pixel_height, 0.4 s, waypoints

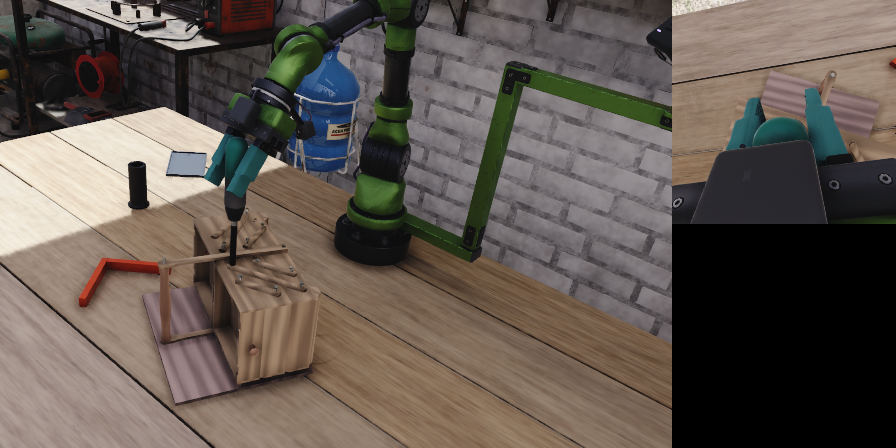R -113 395 799, -38 79 -49, -78 0 62, 37. Camera 708, 6 49 87, 99 -12 0

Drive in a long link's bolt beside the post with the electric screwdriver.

R225183308500501500490
